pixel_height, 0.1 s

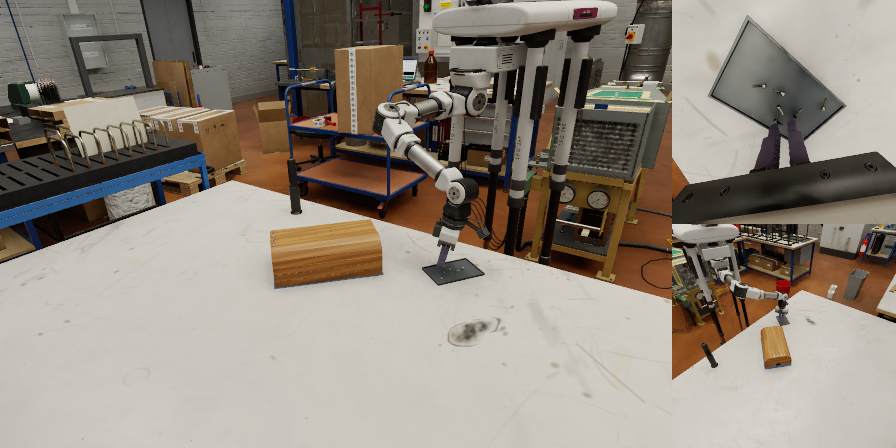R 272 632 1059, -18 98 7, -36 0 -93, 12. Base. Camera 661, -2 42 90, 100 5 0

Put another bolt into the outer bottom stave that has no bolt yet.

R440261028500499500500
